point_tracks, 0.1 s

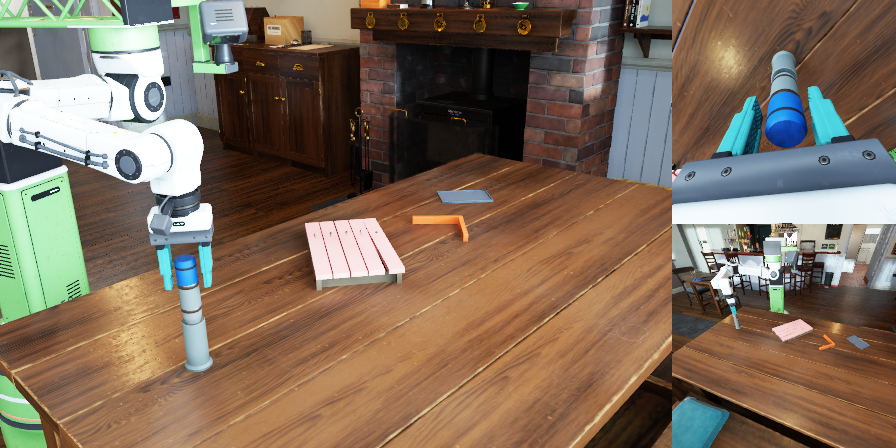R -244 91 1052, 3 93 37, -99 7 -10, 52. Base. Camera 625, -3 -93 -36
0: (178.7, 209.8, 1.008)
1: (209.3, 276.2, 1.056)
2: (165.0, 279.4, 1.049)
base: (0.000, 0.000, 0.000)

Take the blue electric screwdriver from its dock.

0: (179.8, 223.0, 1.016)
1: (210.4, 288.3, 1.063)
2: (166.4, 291.8, 1.056)
